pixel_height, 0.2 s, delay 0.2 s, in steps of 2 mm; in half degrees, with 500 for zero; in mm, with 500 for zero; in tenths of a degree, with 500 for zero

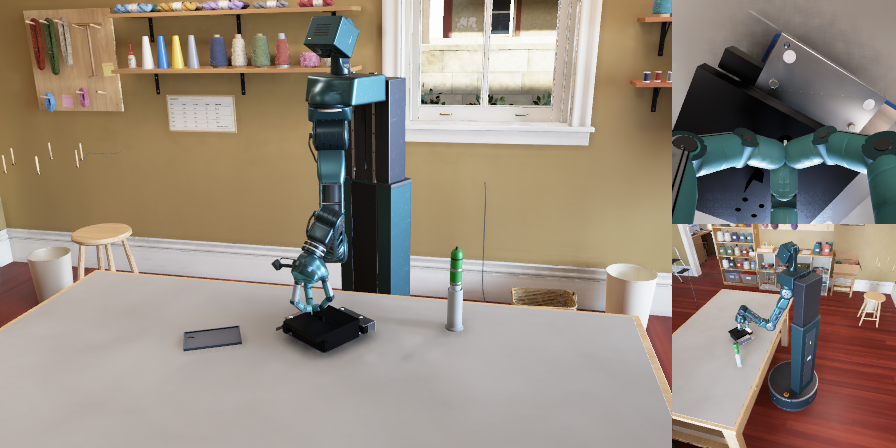R -82 717 1502, 0 100 0, 74 0 67, 0, tips 0 -8 137, 8 5 136, -7 4 136. Base. Camera 1548, -1 30 95, 100 3 0

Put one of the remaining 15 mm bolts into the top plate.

R311310415500500500501t500501500i498499499m502499499 B500500500
